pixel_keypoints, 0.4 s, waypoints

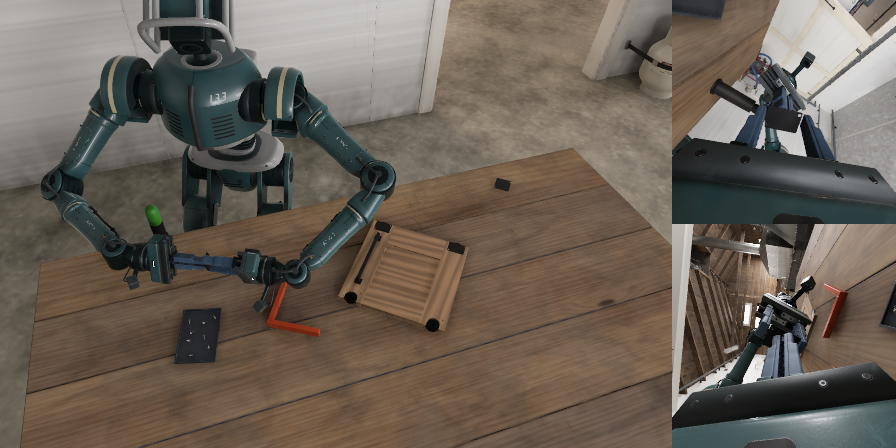R -323 94 1196, 99 10 -8, -5 89 45, 4. L -298 96 1192, -99 -11 8, -4 -37 -93, 49. Base. Camera 1847, 0 -68 -73

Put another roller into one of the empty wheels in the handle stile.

R317549500365546497365567503 L424567500372553506378563494 B500500500
